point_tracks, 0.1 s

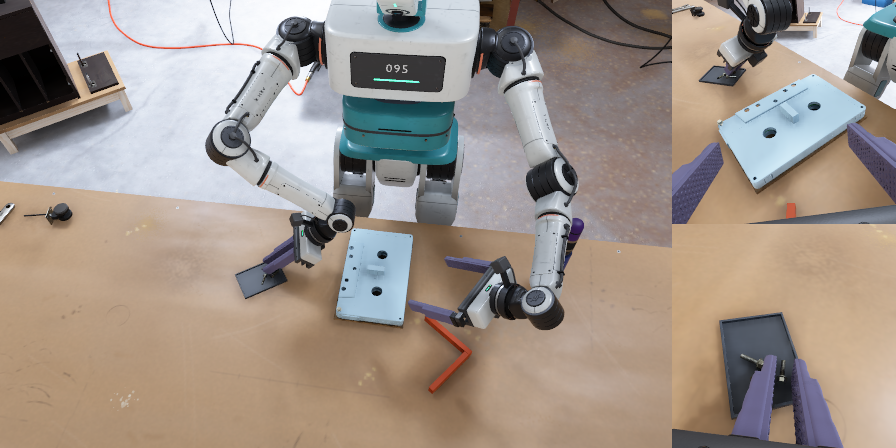R -169 103 1425, -71 47 53, -8 -79 60, 17. L 210 128 1213, -62 -9 78, 64 -63 44, 128. Base. Camera 1210, -5 -60 -80
0: (300.0, 242.2, 1.362)
1: (268.2, 269.7, 1.414)
2: (268.1, 257.6, 1.436)
10: (478.4, 293.0, 1.120)
11: (451.4, 259.8, 1.246)
12: (412.8, 306.4, 1.181)
base: (0.000, 0.000, 0.000)

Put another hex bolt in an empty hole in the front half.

0: (299.8, 242.8, 1.363)
1: (268.0, 270.4, 1.415)
2: (267.9, 258.2, 1.438)
10: (478.3, 293.1, 1.120)
11: (451.3, 259.9, 1.245)
12: (412.7, 306.5, 1.181)
